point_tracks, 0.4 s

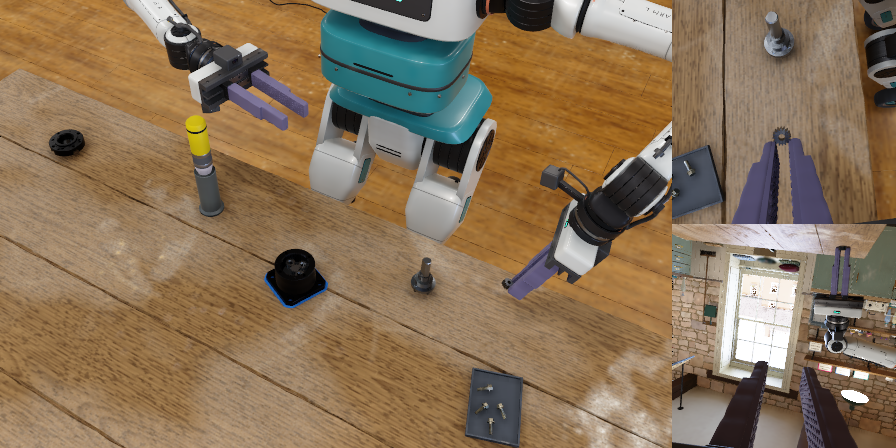R -69 -168 1031, 72 51 -46, 69 -54 49, 32. L 288 97 1060, -36 56 75, 42 -62 67, 11. Base. Camera 945, 0 -67 -74
0: (237.6, 80.0, 1.086)
1: (277.1, 120.7, 1.018)
2: (301.7, 105.0, 1.044)
10: (566.6, 243.8, 0.970)
11: (521.5, 278.3, 1.070)
12: (516.8, 291.7, 1.050)
base: (0.000, 0.000, 0.000)

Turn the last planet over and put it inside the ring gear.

0: (278.5, 90.1, 1.114)
1: (312.9, 132.9, 1.042)
2: (338.4, 118.8, 1.065)
10: (534.5, 206.1, 0.973)
11: (471.1, 238.1, 1.055)
12: (466.4, 246.2, 1.033)
